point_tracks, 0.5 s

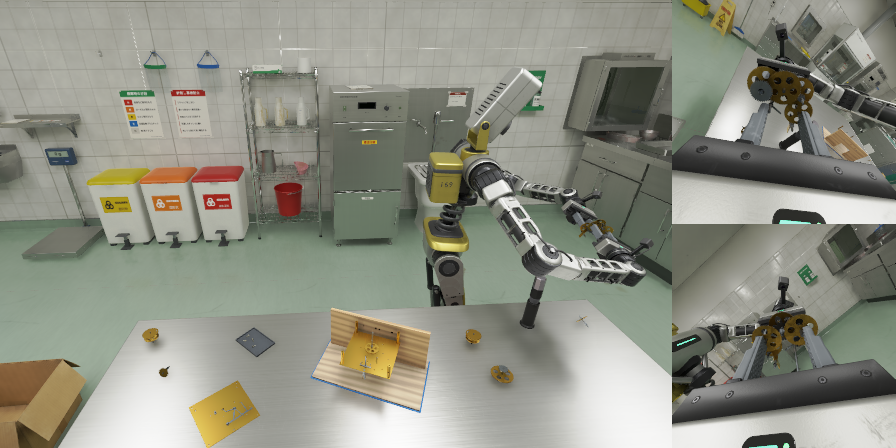R 933 29 1247, 18 -59 79, 89 43 12, 52. L 923 14 1300, -19 59 -78, -90 -43 -11, 42. Base. Camera 1650, 0 -90 -44
0: (615.9, 253.8, 1.152)
1: (592.4, 226.8, 1.242)
2: (608.9, 235.6, 1.251)
10: (575.9, 208.5, 1.393)
11: (580.2, 223.2, 1.296)
12: (594.1, 230.5, 1.303)
base: (0.000, 0.000, 0.000)

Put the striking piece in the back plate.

0: (616.7, 255.2, 1.148)
1: (591.8, 227.3, 1.237)
2: (610.8, 237.4, 1.247)
10: (576.0, 208.4, 1.393)
11: (581.5, 223.8, 1.296)
12: (593.2, 229.9, 1.302)
